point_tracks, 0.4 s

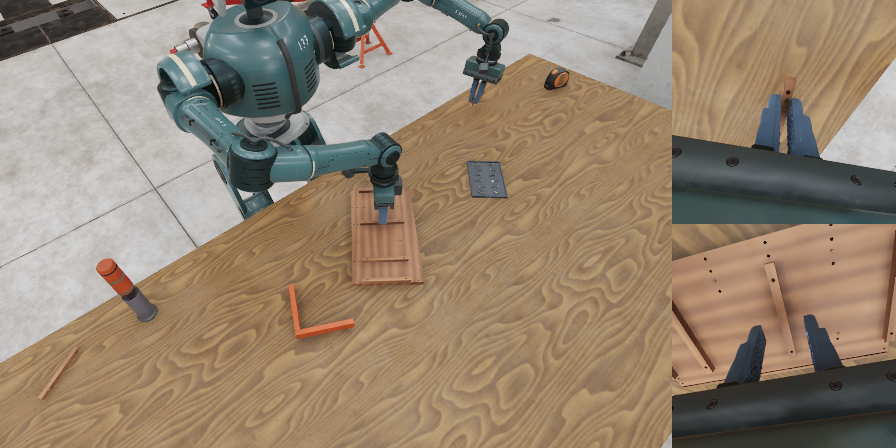R 120 -30 1055, 7 64 77, 1 -77 64, 40. L 452 -409 1325, -5 71 70, -81 -44 39, 9. Base. Camera 851, -7 -64 -76
0: (382.1, 178.1, 0.963)
1: (381.9, 220.5, 1.035)
2: (380.4, 203.1, 1.074)
10: (485.2, 61.2, 1.241)
11: (469.6, 96.2, 1.331)
12: (477.8, 99.0, 1.319)
base: (0.000, 0.000, 0.000)

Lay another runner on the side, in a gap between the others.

0: (380.8, 176.0, 0.956)
1: (381.0, 218.6, 1.029)
2: (379.8, 201.0, 1.067)
10: (476.9, 70.6, 1.195)
11: (457.0, 108.0, 1.266)
12: (463.3, 110.3, 1.262)
